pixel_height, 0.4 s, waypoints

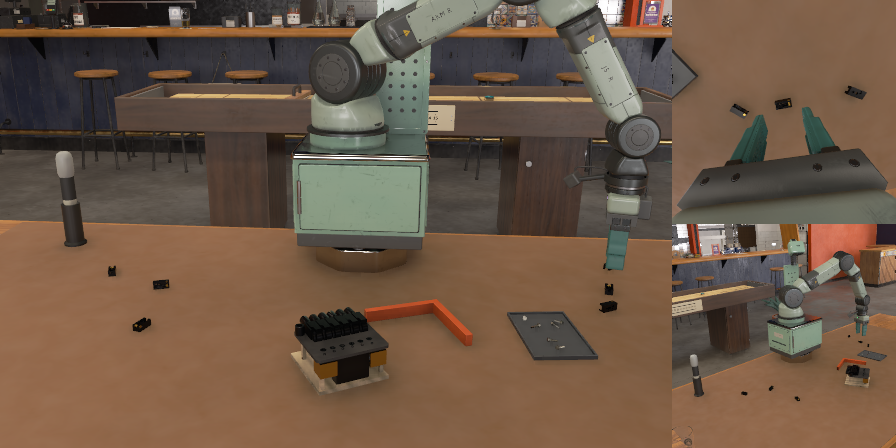R 499 433 1095, 0 100 0, 37 0 93, 50. Camera 502, 0 32 95, 100 0 0

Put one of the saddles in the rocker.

R608283015500499500490
